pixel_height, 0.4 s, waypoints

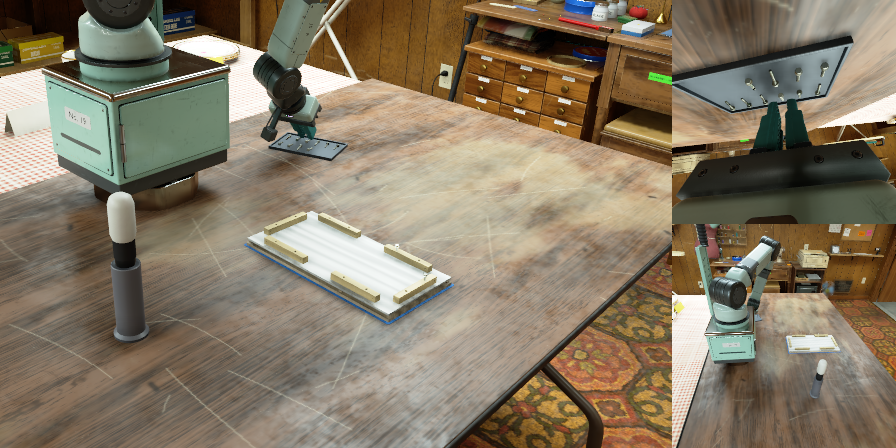R -34 624 1646, 26 74 62, -92 0 39, 11. Camera 655, 2 46 89, 100 -5 0

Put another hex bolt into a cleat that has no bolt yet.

R306133023
